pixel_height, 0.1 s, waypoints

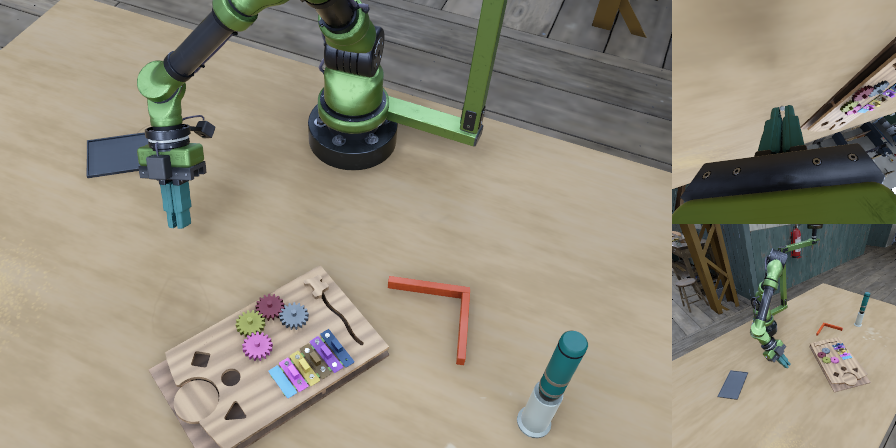R -256 918 754, 6 84 -54, 94 -23 -26, 6. Camera 993, 0 78 63, 100 0 0

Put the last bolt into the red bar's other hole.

R211242074515465492494
